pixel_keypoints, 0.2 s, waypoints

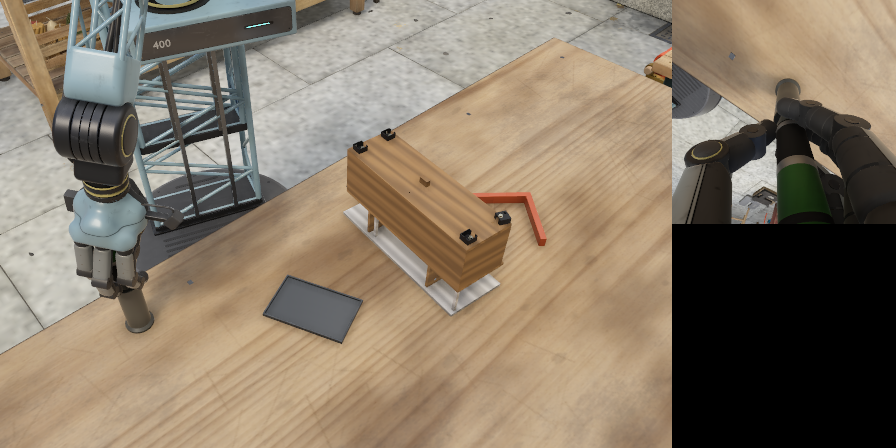R -335 72 991, -13 68 72, -16 70 -70, 27, tips 0 -19 175, 30 1 174, 0 31 178, -30 1 174. Base. Camera 1638, 0 -71 -71

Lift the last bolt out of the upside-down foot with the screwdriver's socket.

R276485492289553488281577498t500516493i500501500m500485496r500500500 B500500500
